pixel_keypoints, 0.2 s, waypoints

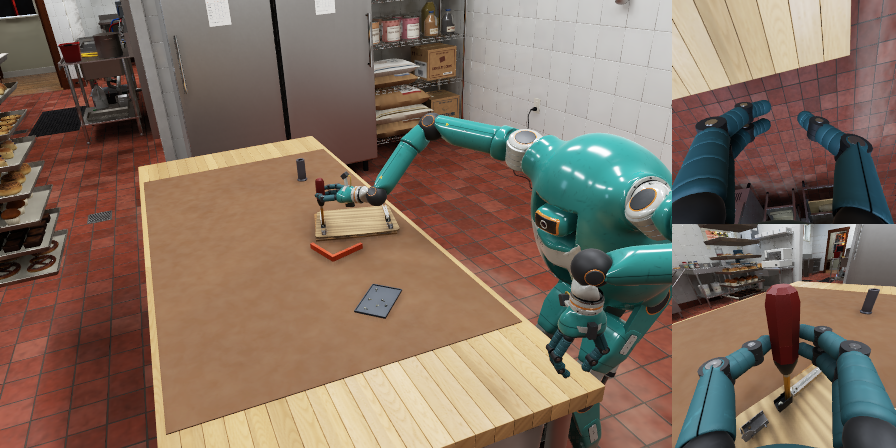R -52 -112 1934, -81 -7 58, 56 -41 73, 24, tips 0 -20 145, 12 21 146, -12 21 146. L 488 290 1075, 7 89 45, 100 -9 2, 29, tips 0 24 145, 12 -22 146, -12 -23 146. Base. Camera 1669, -7 -89 -45

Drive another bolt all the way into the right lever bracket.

R512457501483457504487453498t500526488i500478491m500477491 L744639500748708500724712500t500500500i500499500m500500500 B500500500
